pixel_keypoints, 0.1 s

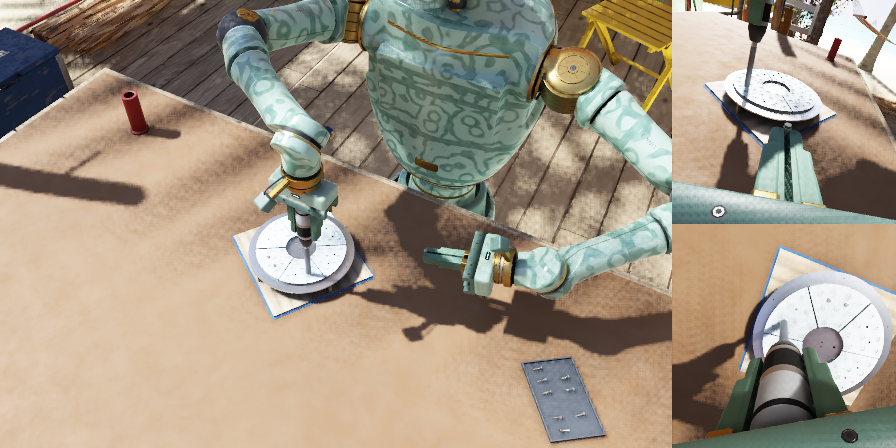R -55 9 1069, 0 67 74, -87 -37 34, 33. L 177 59 1102, -91 -12 39, 35 -73 59, 2. Base. Camera 976, 0 -66 -75

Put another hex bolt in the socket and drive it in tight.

R466438503478515505459502502 L646552517584523510580539507
